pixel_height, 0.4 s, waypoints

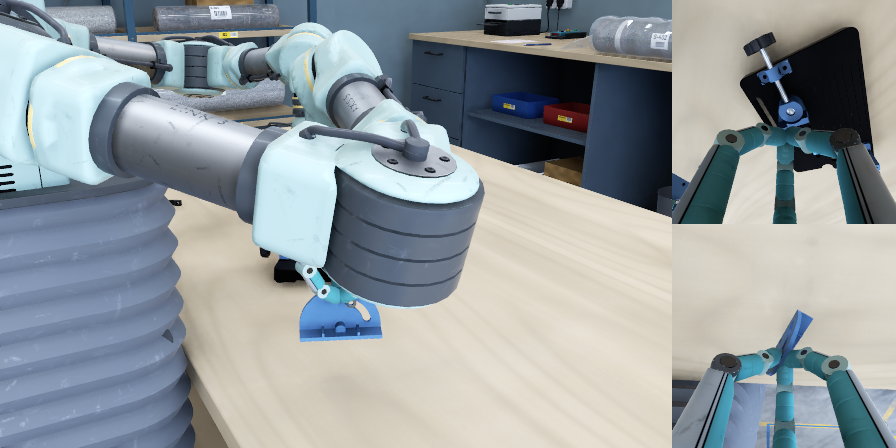R 2 329 681, 0 100 0, 1 0 -100, 0, tips 0 -11 144, 5 4 143, -5 4 143. L -28 338 984, 5 99 -13, 6 13 99, 0, tips 0 8 140, 5 -2 139, -6 -2 139. Base. Camera 438, 0 34 94, 100 1 0

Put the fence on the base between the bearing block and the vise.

R338244150504548509519t500521487i477486480m522486480 L308197126486580461523t500511506i512492508m489492508 B500499500
